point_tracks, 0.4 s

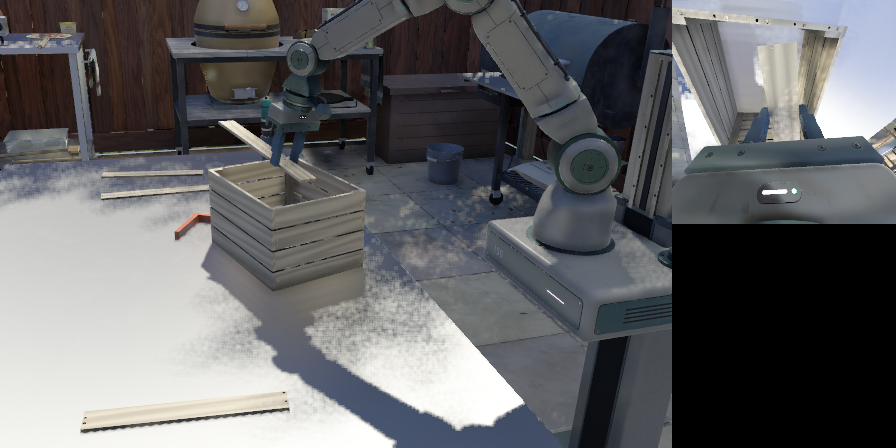R -110 -140 1439, -25 87 44, -72 14 -68, 42. Base. Camera 662, 2 -93 -37
0: (296.1, 105.4, 1.386)
1: (294.7, 157.0, 1.460)
2: (272.6, 159.1, 1.418)
base: (0.000, 0.000, 0.000)

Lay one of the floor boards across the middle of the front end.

0: (298.8, 114.5, 1.405)
1: (307.5, 167.6, 1.464)
2: (287.1, 170.8, 1.436)
